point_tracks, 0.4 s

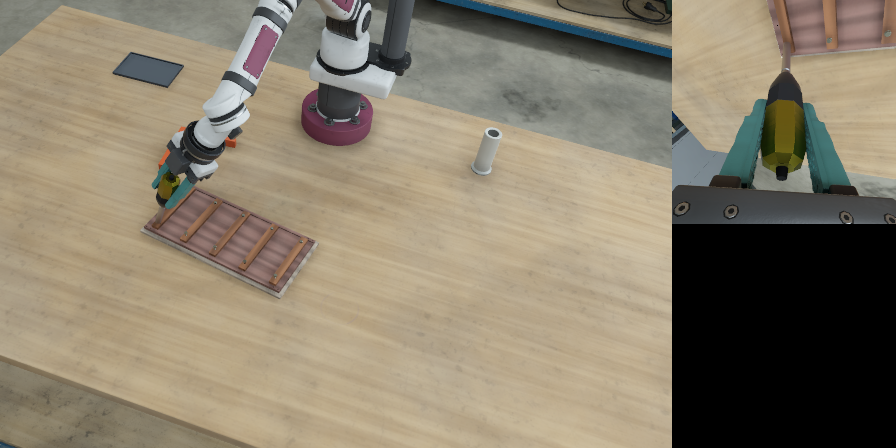R -306 -56 1167, -56 49 67, 58 81 -10, 33. Camera 1781, 9 -66 -75
0: (192.2, 154.4, 1.087)
1: (156.2, 179.7, 1.170)
2: (172.5, 203.6, 1.164)

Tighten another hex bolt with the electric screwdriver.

0: (193.1, 148.7, 1.076)
1: (159.0, 178.3, 1.158)
2: (172.5, 197.7, 1.153)
